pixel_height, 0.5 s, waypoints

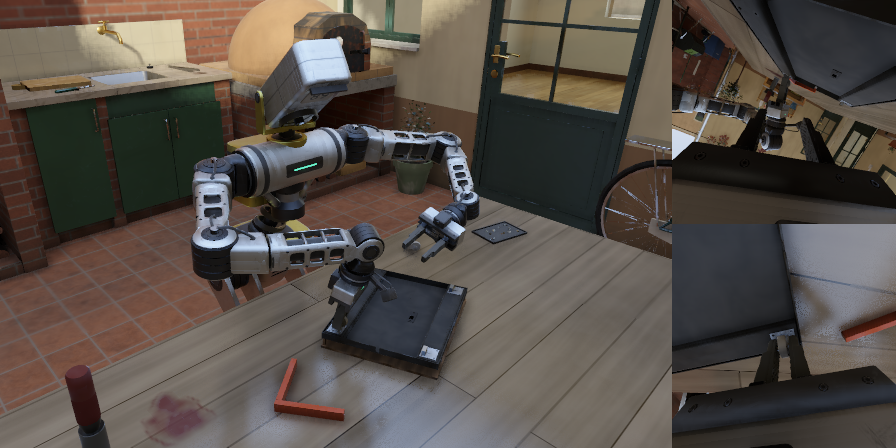R 13 685 952, -24 97 10, -40 0 -92, 15. L 198 604 1128, -70 28 -65, 71 26 -65, 48. Base. Camera 748, 0 43 90, 100 -1 0

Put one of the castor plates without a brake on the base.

R339320062500500500486 L415249144500500500500 B500500500
